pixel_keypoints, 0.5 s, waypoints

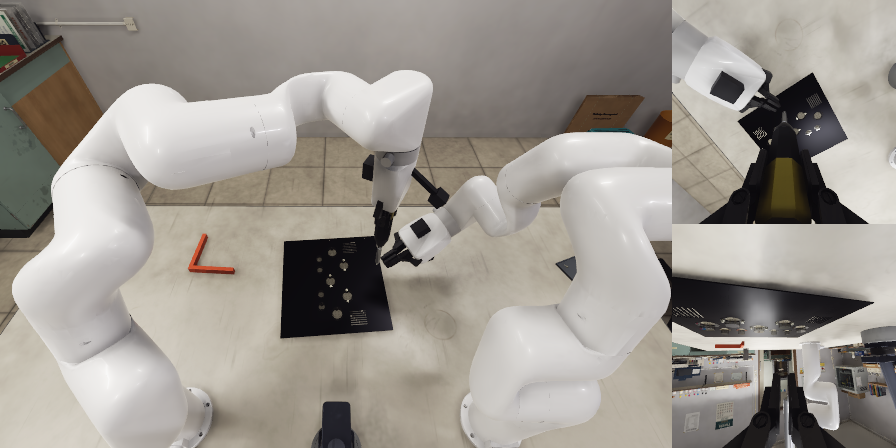R 145 87 836, -81 56 15, 34 68 -65, 7. L 106 -26 679, 0 66 75, -48 66 -58, 33. Camera 806, 0 -66 -75

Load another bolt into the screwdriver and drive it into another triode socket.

R546498538518550542523558527 L523461517517527529522517501
